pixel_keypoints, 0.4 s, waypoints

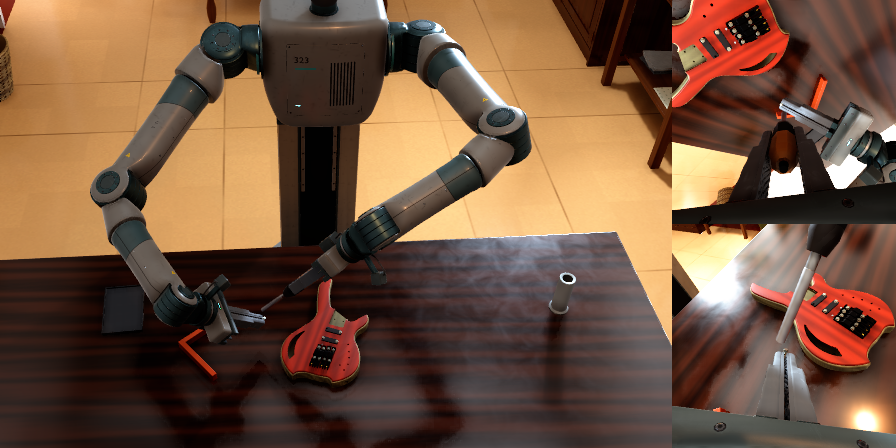R -181 223 1878, 57 22 79, 39 78 -50, 2. L -76 128 1769, -61 46 65, -50 41 -76, 27. Base. Camera 1547, 3 -72 -69

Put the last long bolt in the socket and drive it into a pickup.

R375634501415629497416638500 L495552501460590507465584495 B500500500
